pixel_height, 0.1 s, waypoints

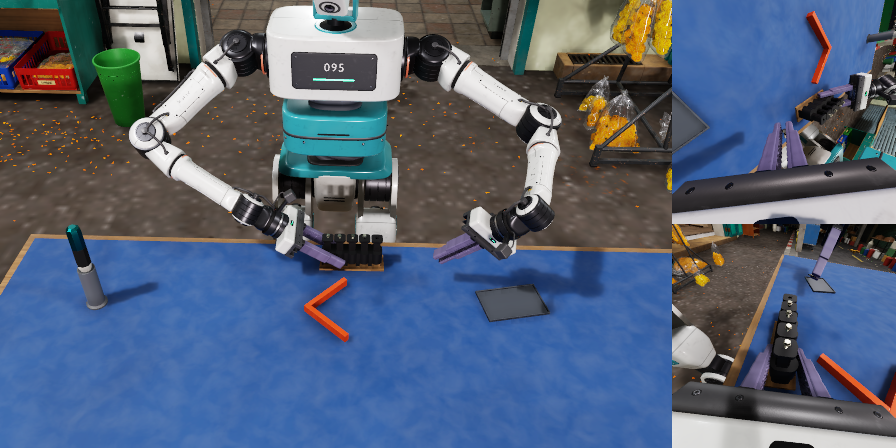R 17 1055 1155, 84 55 -1, -2 0 -100, 41. L 257 989 1085, -63 72 28, -74 -67 5, 8. Base. Camera 1082, 1 64 77, 100 -1 0

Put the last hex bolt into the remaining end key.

R338255027500501500460 L424246104464544540492 B500500500
